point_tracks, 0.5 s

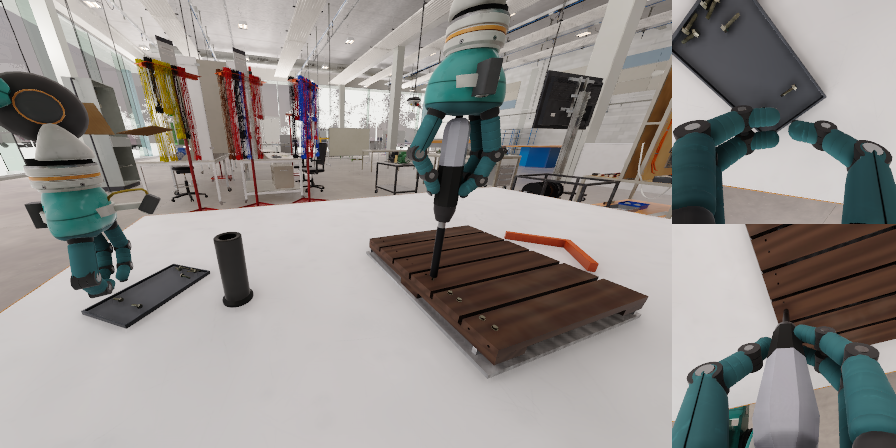R 152 -55 307, -1 93 37, 100 -2 7, 19, tips 0 -18 144, 12 17 146, -12 18 146. L -331 92 331, 0 94 34, 50 29 -81, 7, tips 0 13 129, 12 -12 131, -12 -11 130. Base. Head -4 20. Camera 245, 0 -94 -34
0: (464.9, 81.5, 0.263)
1: (432.0, 183.3, 0.306)
2: (459.1, 183.1, 0.309)
3: (0.000, -0.018, 0.144)
4: (0.012, 0.017, 0.146)
5: (-0.012, 0.018, 0.146)
10: (79.5, 207.3, 0.290)
11: (108.1, 290.5, 0.320)
12: (113.8, 280.9, 0.342)
13: (0.000, 0.013, 0.129)
14: (0.012, -0.012, 0.131)
15: (-0.012, -0.011, 0.130)
base: (0.000, 0.000, 0.000)
head: (-0.076, 0.348)

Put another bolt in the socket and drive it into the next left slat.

0: (463.5, 88.5, 0.265)
1: (436.2, 188.7, 0.308)
2: (452.8, 188.6, 0.310)
3: (0.000, 0.007, 0.132)
4: (0.012, -0.003, 0.138)
5: (-0.012, -0.002, 0.138)
10: (79.9, 207.1, 0.291)
11: (108.4, 290.3, 0.321)
12: (114.1, 280.7, 0.343)
15: (-0.012, -0.012, 0.130)
head: (-0.074, 0.348)
